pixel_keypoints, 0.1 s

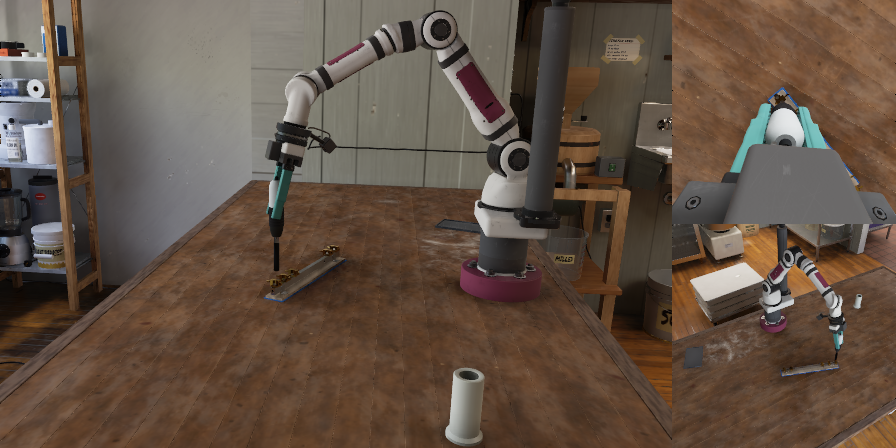R -123 -26 1235, -24 96 14, -35 -22 91, 30. Camera 470, 2 -97 -25

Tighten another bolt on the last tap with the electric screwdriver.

R452391500440482503436475496
